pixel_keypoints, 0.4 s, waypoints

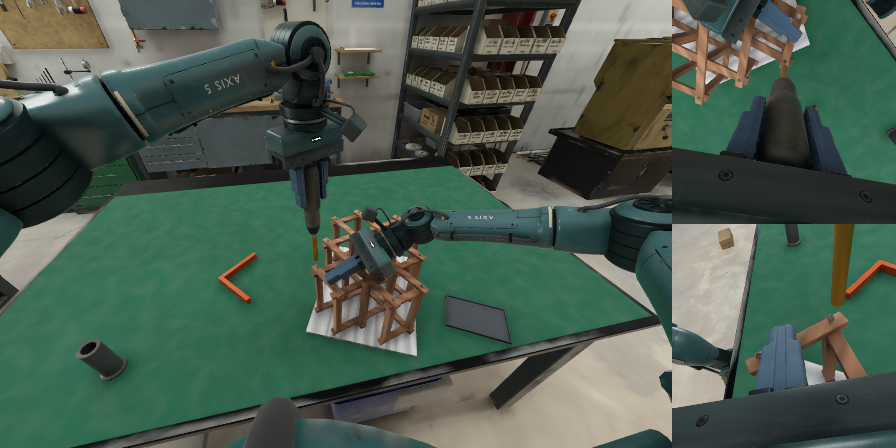R -8 111 514, -85 52 7, -30 -59 75, 0. L -44 -51 438, 0 79 62, -75 41 -52, 34. Base. Head -12 38. Camera 589, 0 -79 -61

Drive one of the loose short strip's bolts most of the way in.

R544536506497587508495577508 L472370519472472537481466496 B500500500 E500500
